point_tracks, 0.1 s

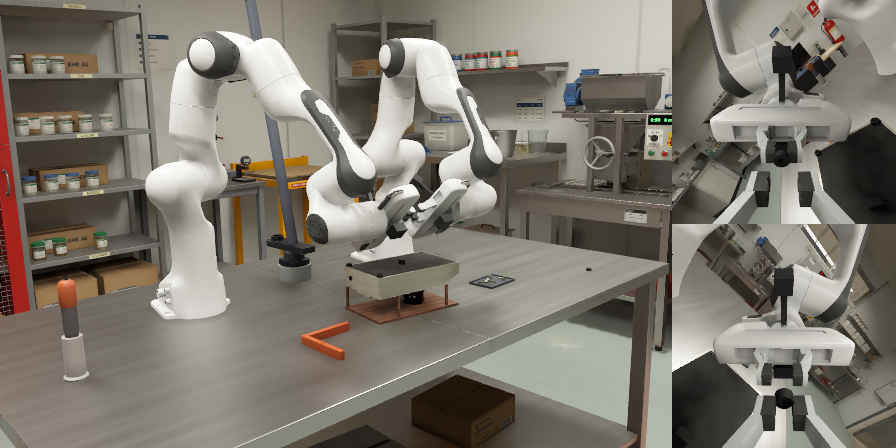R 171 -23 1612, 76 -12 64, 45 -62 -65, 13. L 203 -28 1642, -75 15 -64, -44 61 66, 23. Camera 1297, -3 -98 -19
0: (369.6, 219.3, 1.535)
1: (401.9, 217.8, 1.623)
2: (409.0, 209.2, 1.601)
10: (448.2, 205.0, 1.719)
11: (412.6, 216.8, 1.656)
12: (421.7, 206.1, 1.628)

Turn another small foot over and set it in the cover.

0: (373.1, 209.9, 1.532)
1: (406.0, 213.8, 1.617)
2: (410.6, 208.2, 1.606)
10: (456.2, 203.7, 1.734)
11: (421.4, 216.7, 1.672)
12: (430.1, 206.1, 1.643)
